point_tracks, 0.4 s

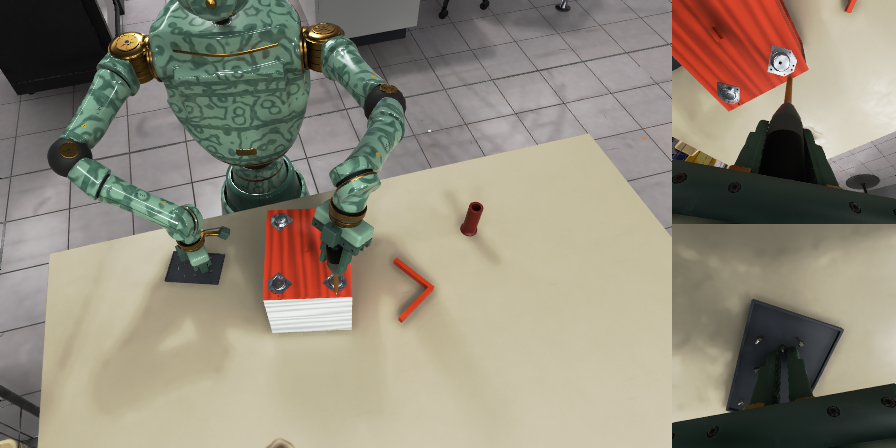R -365 115 1401, 1 58 82, 45 73 -52, 10. L -5 76 1027, -18 74 65, 75 53 -39, 36. Base. Camera 1219, -2 -58 -82
0: (191.5, 241.1, 1.303)
1: (200.5, 260.8, 1.409)
2: (203.9, 269.1, 1.393)
10: (344.2, 216.1, 0.949)
11: (343.1, 268.4, 1.016)
12: (322.3, 252.9, 1.038)
base: (0.000, 0.000, 0.000)

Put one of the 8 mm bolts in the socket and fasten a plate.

0: (191.5, 241.0, 1.303)
1: (200.4, 260.7, 1.409)
2: (203.9, 269.1, 1.393)
10: (344.4, 218.0, 0.949)
11: (341.5, 268.6, 1.018)
12: (324.3, 255.8, 1.036)
